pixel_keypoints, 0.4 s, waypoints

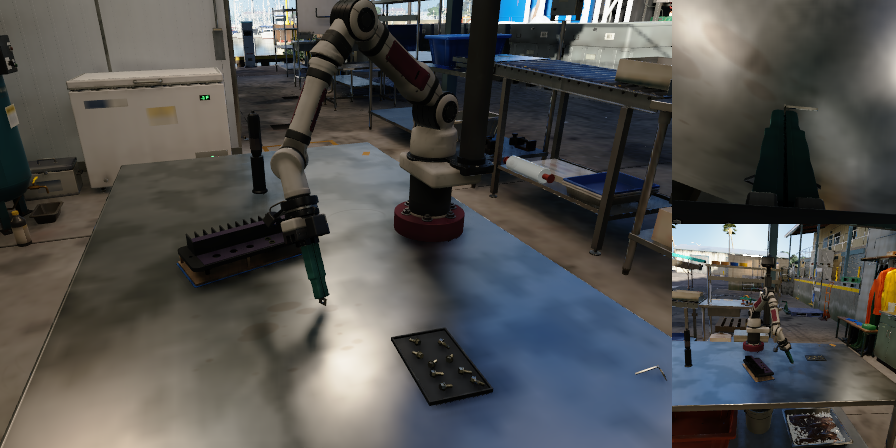R -28 122 852, 23 97 -4, 68 -13 72, 0. Camera 480, -2 -92 -40

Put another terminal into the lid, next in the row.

R479493479481593498488590492
